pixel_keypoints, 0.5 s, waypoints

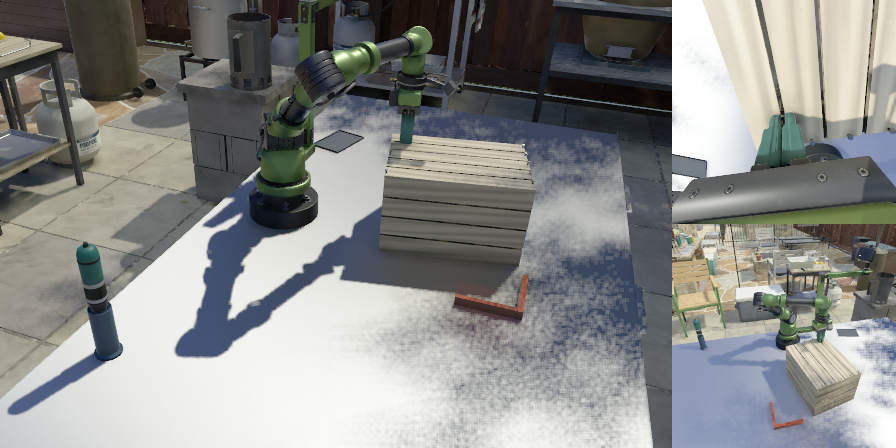R 165 -203 1404, -3 85 52, -16 51 -84, 6. Camera 745, 3 -86 -51

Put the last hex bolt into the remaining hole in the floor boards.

R574291499570363496569368501
